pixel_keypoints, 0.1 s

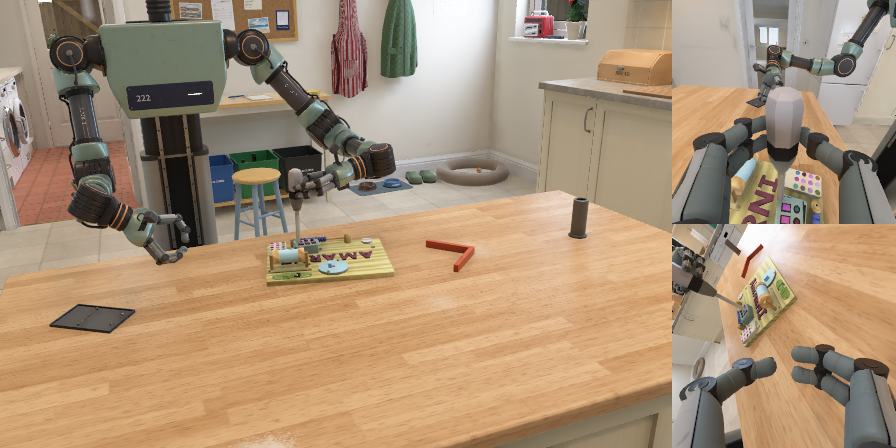R -349 53 1395, 79 42 44, -17 85 -50, 14, tips 0 -16 129, 12 15 131, -12 15 131. L -96 -91 1500, -92 33 -23, -34 -31 89, 27, tips 0 22 144, 12 -23 146, -12 -22 146. Base. Camera 617, -4 -94 -34

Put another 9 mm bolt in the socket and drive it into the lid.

R303500500353521501349543499i500500500m500500500 L504423500460442496463446504t500469485i500525490m500525490 B500500500
